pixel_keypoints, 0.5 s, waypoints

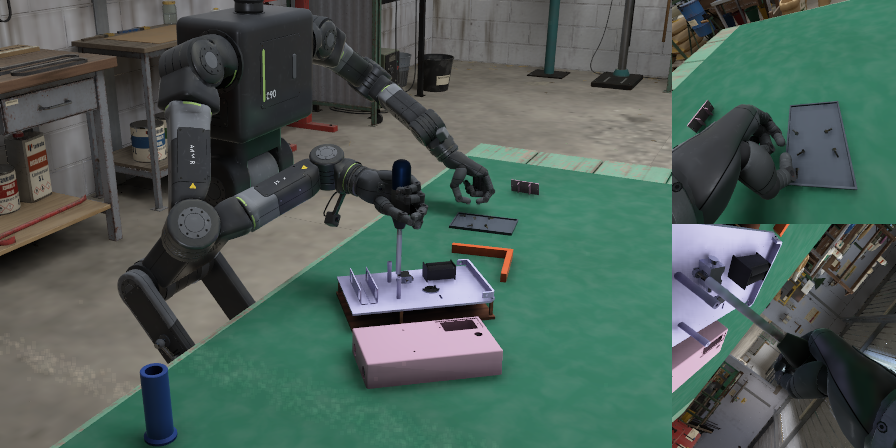R 133 -7 1462, 27 45 -85, 95 2 32, 0, tips 17 48 122, 23 58 124, 5 51 125, -10 37 75, -23 36 73. L 334 -44 1981, 3 100 1, -100 3 -3, 3, tips 18 -34 106, 18 -60 108, 6 -43 74, -10 -40 66, -22 -39 59. Base. Camera 719, -1 -93 -37

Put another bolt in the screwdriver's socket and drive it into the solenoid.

R552452499568493498580494499t500505498i500498500m500497499r500504491l501503487 L634398500632472500638471500t499500500i500500500m500499500r500500500l500500500 B500500500
